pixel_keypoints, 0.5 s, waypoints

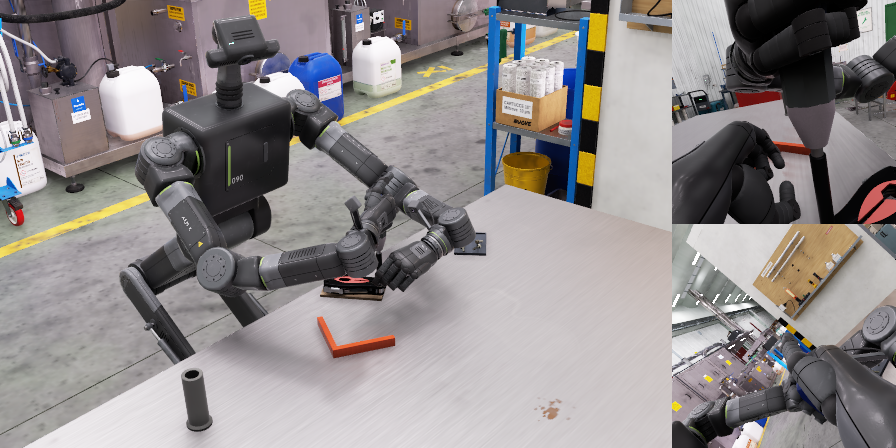R 59 -72 1823, -39 -44 81, 91 -33 25, 0, tips 54 100 78, 21 42 79, 5 39 78, -11 38 77, -29 50 80. L 93 138 1803, -61 75 26, 45 6 89, 7, tips 18 -31 107, 18 -63 108, 6 -43 74, -10 -40 66, -21 -39 59. Base. Camera 973, -5 -90 -44

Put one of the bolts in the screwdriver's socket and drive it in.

R549489501522455501530451501t501500500i500500497m500501496r500502497l500500500 L576532500543593499540593502t499500500i500501500m500500500l500500500
